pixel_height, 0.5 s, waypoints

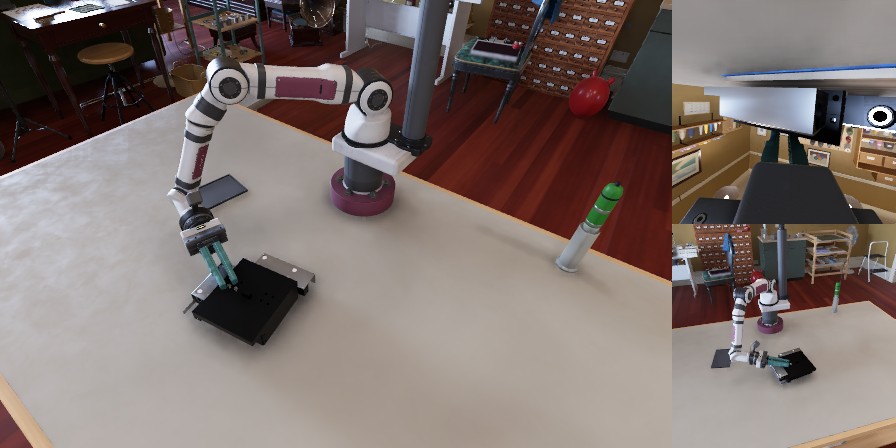R -201 581 463, 53 15 -83, 84 -3 54, 11. Camera 652, 1 68 73, 100 -1 0

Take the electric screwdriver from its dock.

R236274098498486512539
